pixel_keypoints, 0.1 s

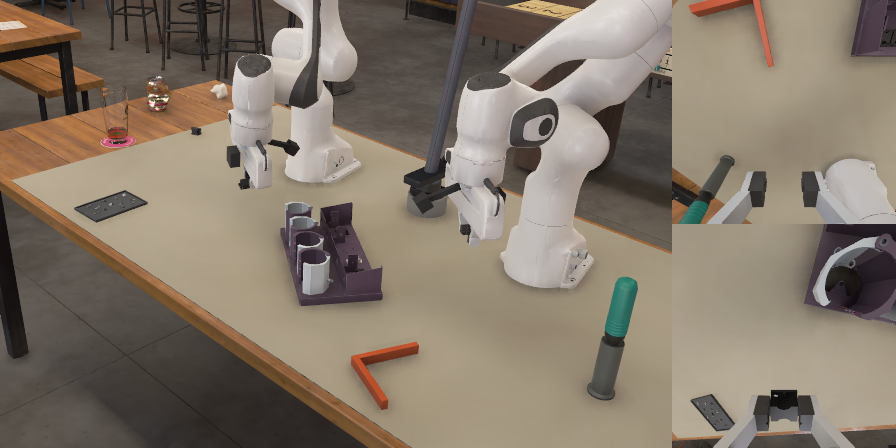R -192 -104 1780, -9 79 61, 37 60 -71, 22. L 239 16 1414, -4 89 46, -19 -46 87, 29. Camera 888, 4 -89 -46

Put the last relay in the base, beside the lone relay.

R439371491435431491438444494 L639420500
